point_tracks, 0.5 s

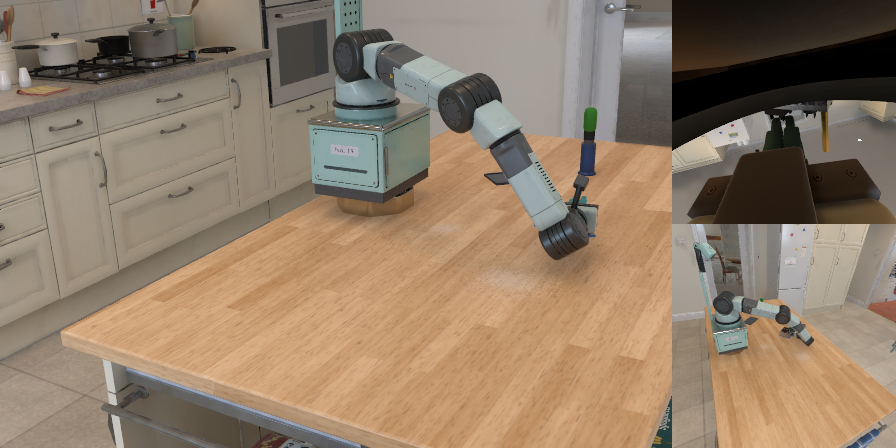R 530 -45 1727, 40 -31 86, -92 -10 39, 6. Camera 642, -4 -94 -34
0: (570.3, 219.4, 1.623)
1: (584.4, 203.0, 1.721)
2: (571.9, 201.9, 1.732)

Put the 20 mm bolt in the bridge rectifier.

0: (570.2, 219.8, 1.623)
1: (588.0, 203.6, 1.719)
2: (568.3, 201.9, 1.735)
